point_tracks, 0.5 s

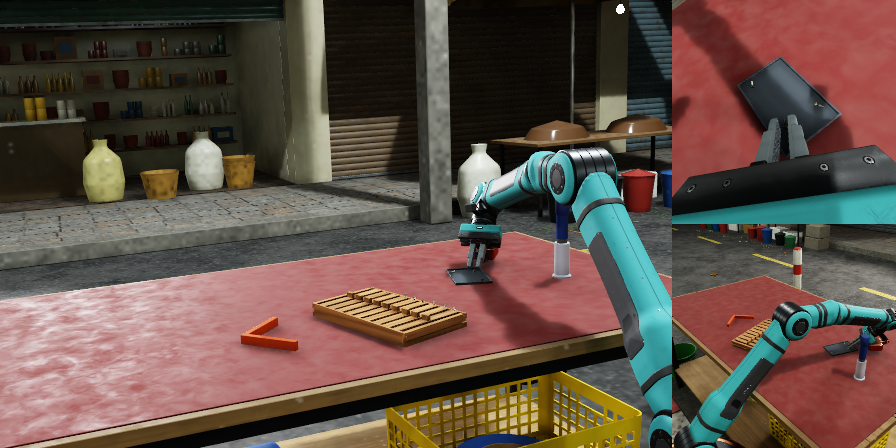R 376 111 2063, -27 82 -51, -91 -4 42, 12. Base. Camera 532, -5 -98 -19
0: (481.0, 227.7, 2.124)
1: (479.2, 264.3, 2.057)
2: (467.6, 263.6, 2.070)
base: (0.000, 0.000, 0.000)

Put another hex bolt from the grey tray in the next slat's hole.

0: (480.9, 228.9, 2.126)
1: (479.1, 265.5, 2.058)
2: (467.5, 264.7, 2.071)
